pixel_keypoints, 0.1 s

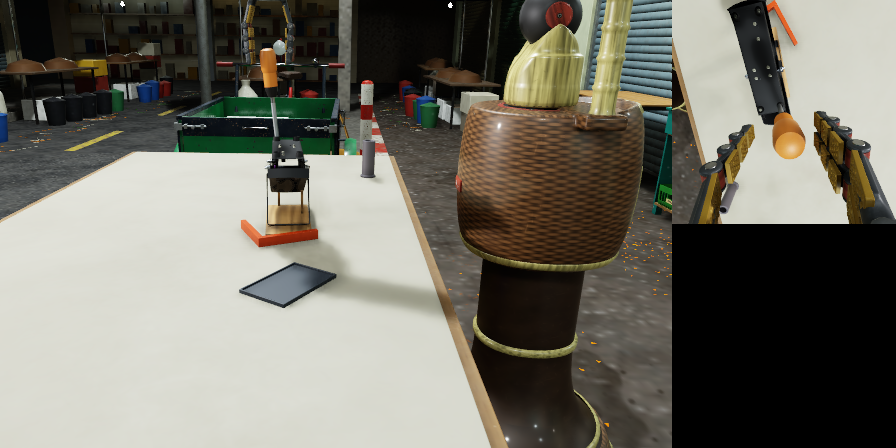R -151 -382 1251, -1 95 32, -100 -3 6, 72. Base. Camera 400, 1 -95 -31

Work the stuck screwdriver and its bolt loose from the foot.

R432163500450248485416248514 B500500500
